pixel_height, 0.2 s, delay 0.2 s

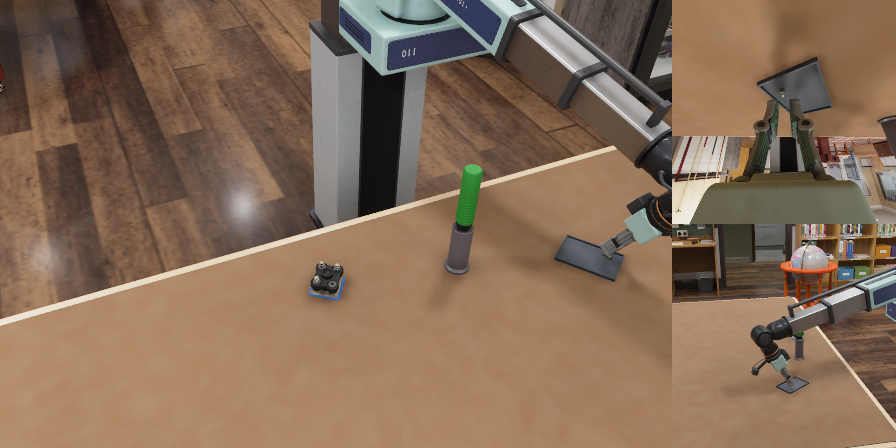R 523 837 901, -25 88 40, -85 0 -53, 15. Base. Camera 879, 0 66 75, 100 0 0

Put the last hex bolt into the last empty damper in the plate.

R611250026500497500500
